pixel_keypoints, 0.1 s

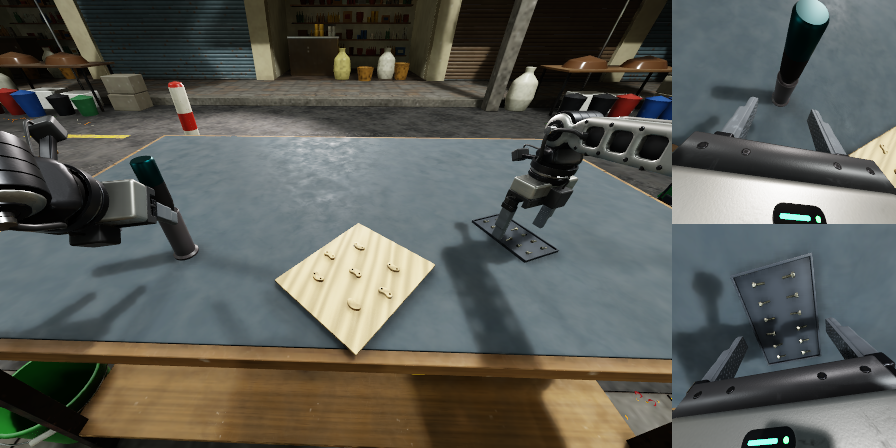R 404 6 559, 0 80 60, 94 -20 26, 110. L -303 -5 398, -15 15 98, 98 -13 17, 70. Base. Camera 377, 0 -80 -61

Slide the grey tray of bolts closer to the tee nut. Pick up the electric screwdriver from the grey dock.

R708429500 B500500500
